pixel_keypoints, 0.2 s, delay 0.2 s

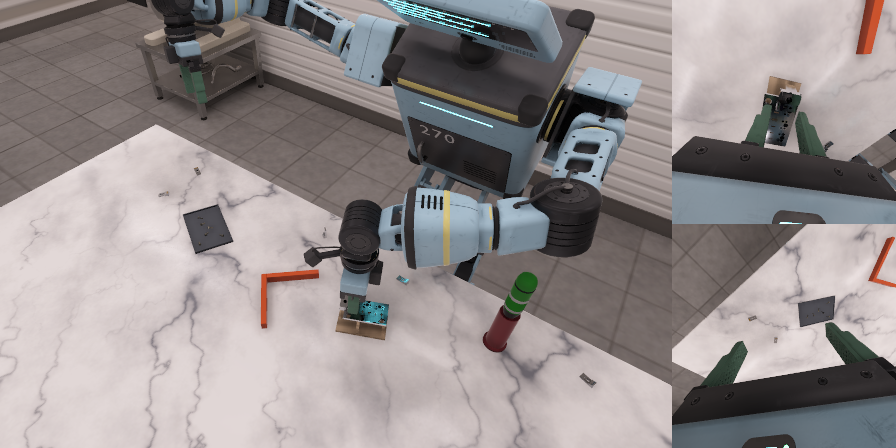R -347 -324 1053, 7 84 53, 50 44 -75, 110. L 38 151 858, -2 70 71, 19 -70 69, 35. Base. Camera 798, 1 -70 -71

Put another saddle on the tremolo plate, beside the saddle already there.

R338268568351332561352348555 L521555501520594501516627501
